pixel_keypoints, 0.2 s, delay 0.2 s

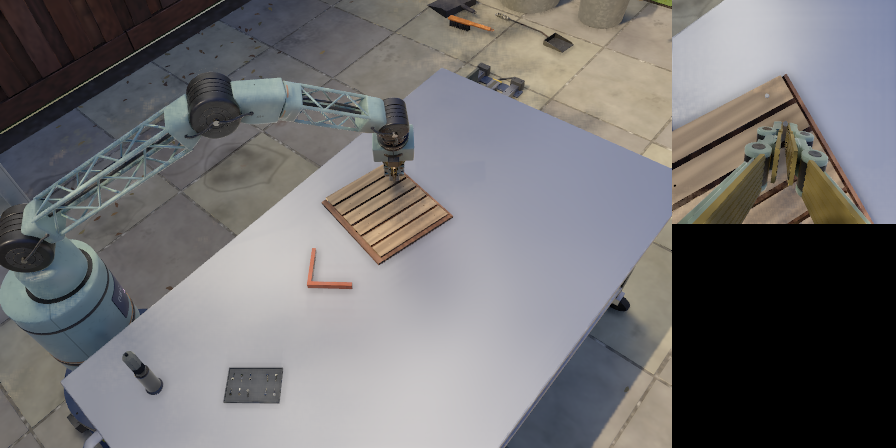R 188 -162 1832, 11 35 93, 99 -3 -11, 6. Base. Camera 1404, -10 -62 -78

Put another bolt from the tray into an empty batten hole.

R556399502554425502559425502 B500500500
